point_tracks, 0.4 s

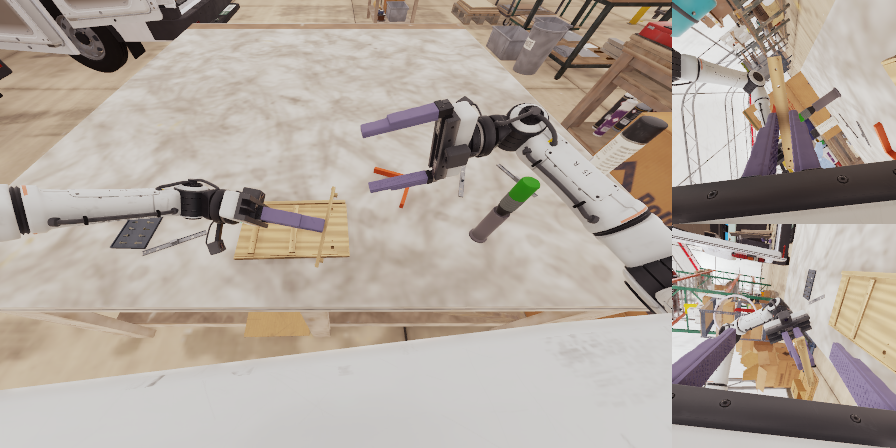R 68 -117 424, -97 19 13, 21 54 82, 128. L -35 2 443, 98 19 -3, 1 12 99, 15. Base. Camera 550, 0 -57 -82
0: (436.3, 146.1, 0.409)
1: (367.2, 126.6, 0.364)
2: (373.8, 187.1, 0.484)
10: (258.5, 212.7, 0.447)
11: (318.2, 225.2, 0.460)
12: (316.6, 223.1, 0.425)
base: (0.000, 0.000, 0.000)

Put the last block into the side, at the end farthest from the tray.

0: (496.3, 93.7, 0.331)
1: (404.7, 88.6, 0.316)
2: (421.6, 160.9, 0.427)
10: (272.3, 208.2, 0.438)
11: (325.8, 238.0, 0.452)
12: (323.7, 242.1, 0.434)
